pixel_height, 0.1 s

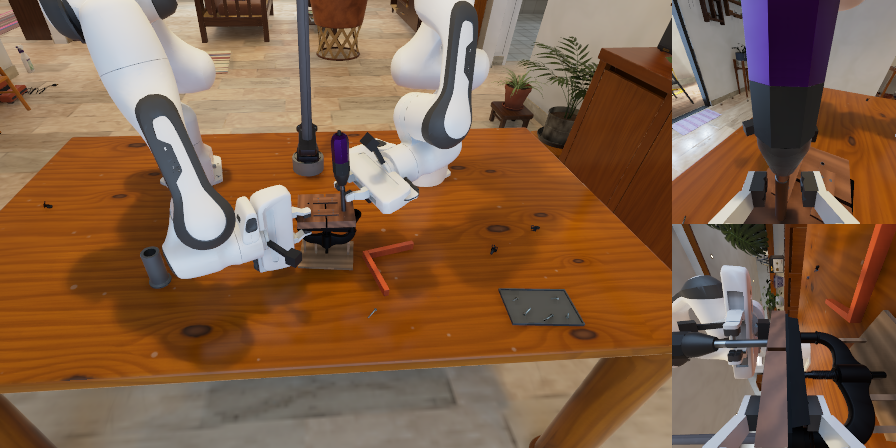R -61 537 670, 89 0 46, 0 100 0, 34. L 25 468 693, -87 17 -46, -47 -5 88, 28. Camera 669, 1 63 78, 100 -1 0

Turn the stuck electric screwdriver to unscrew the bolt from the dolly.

R304221133500500500466 L344189202500500500500
